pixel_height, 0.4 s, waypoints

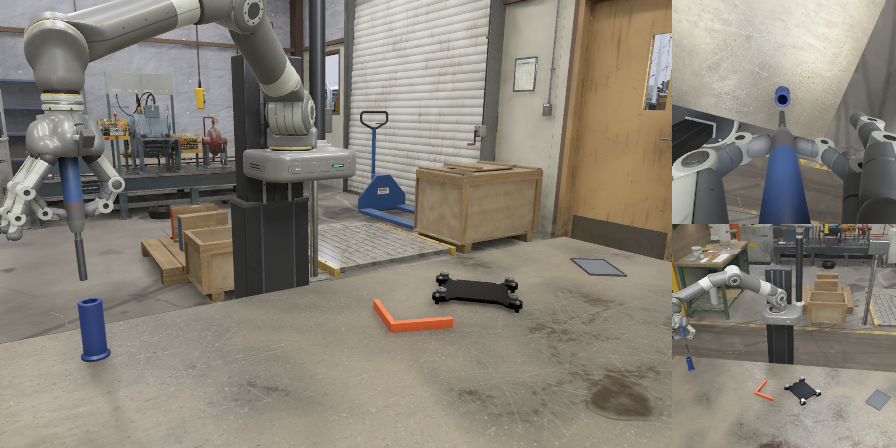R -446 176 817, -1 100 -1, -73 -1 -69, 22, tips 0 -26 157, 30 94 176, 0 20 160, -30 94 176. Base. Camera 426, 0 22 98, 100 0 0

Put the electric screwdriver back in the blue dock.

R075220245500500500485t500515492m500475486r500500500 B500500500
